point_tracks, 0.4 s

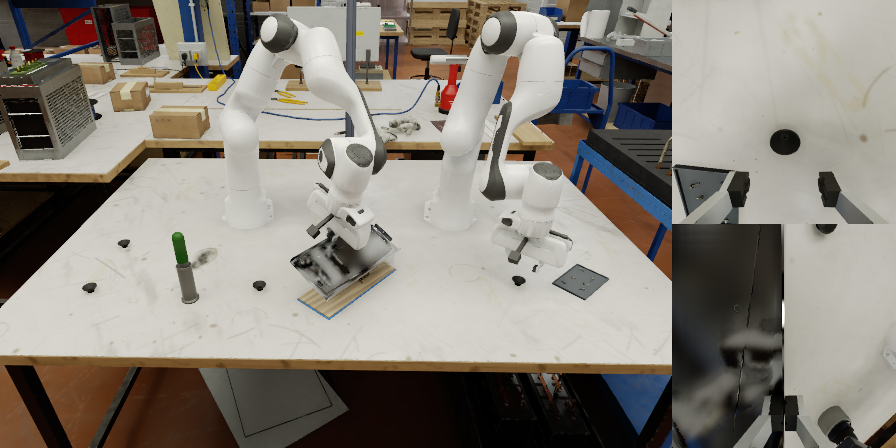R -11 31 1257, -24 70 67, -70 -61 38, 2. L 522 109 1257, 0 86 50, -74 -34 58, 58. Camera 805, 0 -86 -51
0: (341.8, 202.7, 1.176)
1: (333.7, 236.6, 1.253)
2: (328.3, 231.8, 1.261)
10: (532.2, 225.0, 1.197)
11: (509.1, 256.7, 1.280)
12: (536.5, 267.6, 1.235)

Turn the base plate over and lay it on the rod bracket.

0: (337.5, 204.3, 1.191)
1: (332.7, 239.9, 1.261)
2: (327.6, 236.0, 1.270)
10: (532.2, 224.9, 1.197)
11: (509.2, 256.7, 1.280)
12: (536.5, 267.5, 1.235)
